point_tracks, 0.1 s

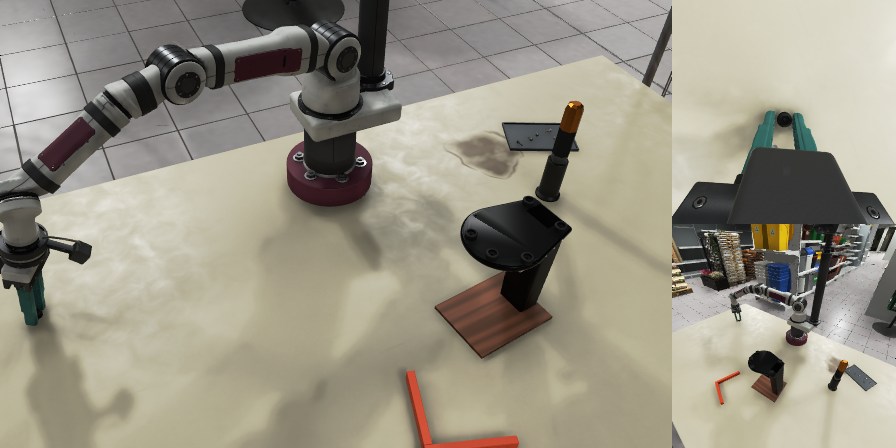R -485 139 1076, -20 70 68, 5 -69 72, 21. Camera 871, 2 -72 -69
0: (25.1, 259.9, 0.994)
1: (29.2, 319.6, 1.061)
2: (38.8, 299.5, 1.091)

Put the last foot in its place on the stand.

0: (25.3, 259.9, 0.994)
1: (30.1, 317.6, 1.064)
2: (38.0, 301.2, 1.089)
